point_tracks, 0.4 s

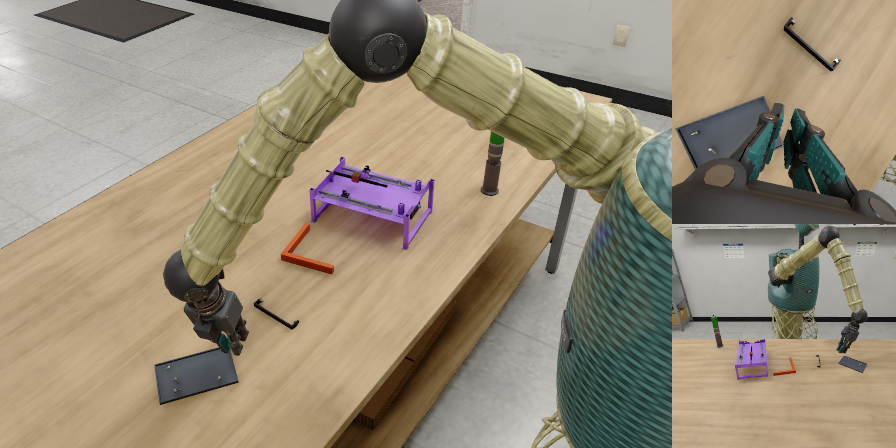R -193 216 1162, 15 59 80, 95 14 -29, 12. Base. Camera 946, -3 -79 -61
0: (212.4, 307.0, 1.067)
1: (224.6, 335.8, 1.167)
2: (240.1, 339.1, 1.158)
base: (0.000, 0.000, 0.000)

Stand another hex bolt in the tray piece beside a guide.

0: (202.3, 327.8, 1.070)
1: (214.7, 353.4, 1.172)
2: (230.4, 358.6, 1.161)
